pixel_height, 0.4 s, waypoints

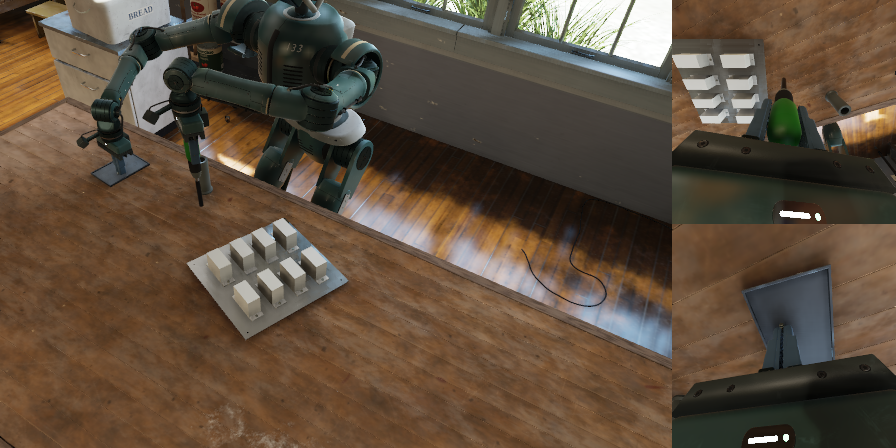R -605 1076 1355, 0 100 0, -78 0 63, 2. L -301 806 1087, 0 100 0, -42 0 91, 35. Base. Camera 1091, 4 68 73, 100 -5 0

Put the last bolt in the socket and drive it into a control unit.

R119166023500500500498 L192153286500500500466 B500500500
